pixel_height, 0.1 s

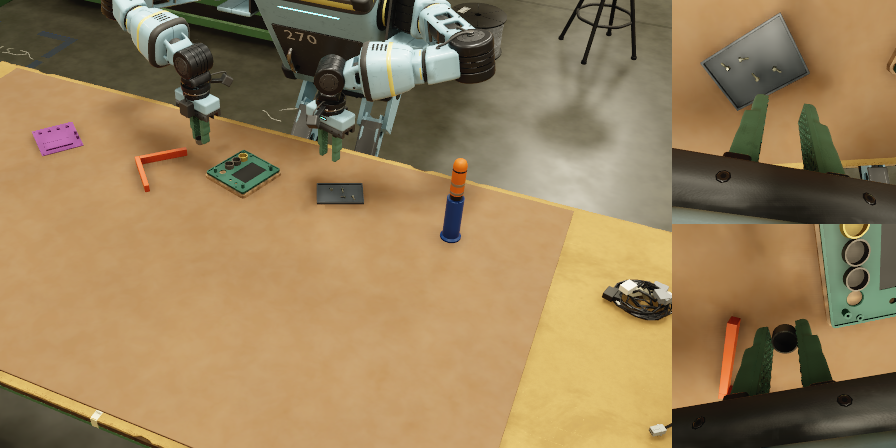R -321 1078 1639, -1 100 0, 76 1 -65, 22. L 1 1054 1538, -1 100 0, -76 -1 65, 29. Base. Camera 1161, 1 64 77, 100 -2 0

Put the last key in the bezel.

R212145073499500500491 L341152110500500499500
